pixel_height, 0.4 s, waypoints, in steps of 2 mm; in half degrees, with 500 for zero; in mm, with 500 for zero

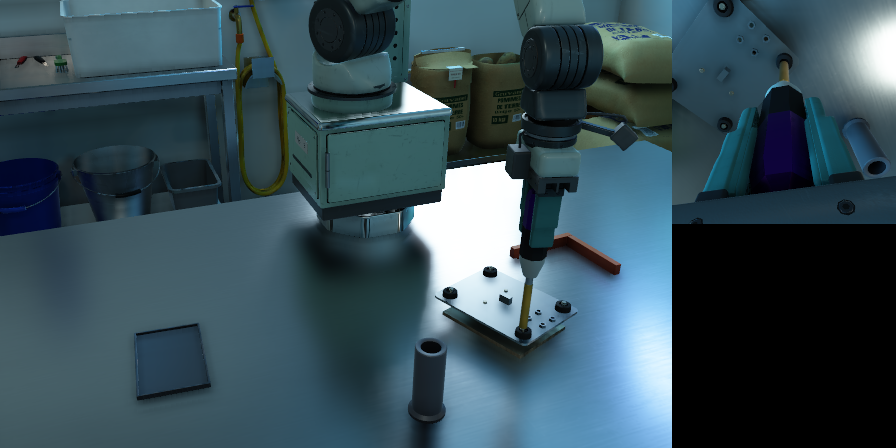R 257 403 794, 0 100 0, 7 0 -100, 32. Camera 1364, 0 44 90, 100 1 0

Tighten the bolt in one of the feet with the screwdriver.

R537229480500500500468
